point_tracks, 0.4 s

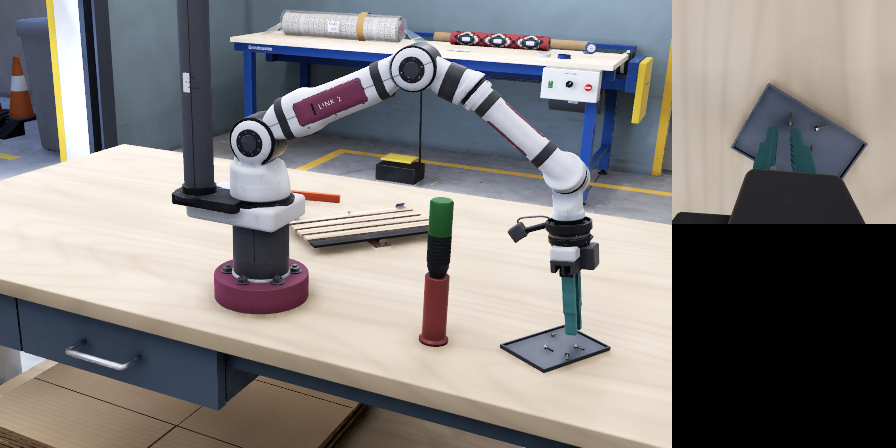R 377 160 1301, 11 96 25, -53 27 -81, 13. Camera 600, 2 -95 -32
0: (569.1, 251.3, 1.271)
1: (575.3, 319.6, 1.314)
2: (569.2, 327.2, 1.287)

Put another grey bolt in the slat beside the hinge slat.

0: (569.7, 259.8, 1.270)
1: (577.8, 328.2, 1.310)
2: (571.7, 335.9, 1.284)
